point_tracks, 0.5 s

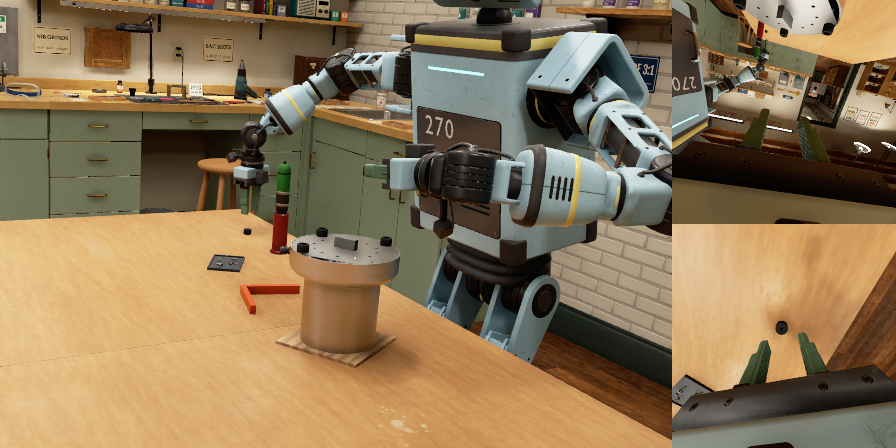R -241 -43 2195, -7 97 23, 47 -17 87, 40. L 78 -88 1279, -52 -11 85, -85 6 -52, 41. Base. Camera 572, 8 -97 -24
0: (251.0, 165.4, 2.167)
1: (242.9, 209.3, 2.169)
2: (254.8, 206.0, 2.221)
10: (428.8, 173.4, 1.177)
11: (367.6, 169.8, 1.263)
12: (398.0, 169.0, 1.294)
base: (0.000, 0.000, 0.000)

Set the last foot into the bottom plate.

0: (249.0, 178.7, 2.172)
1: (240.9, 222.5, 2.174)
2: (252.8, 218.9, 2.226)
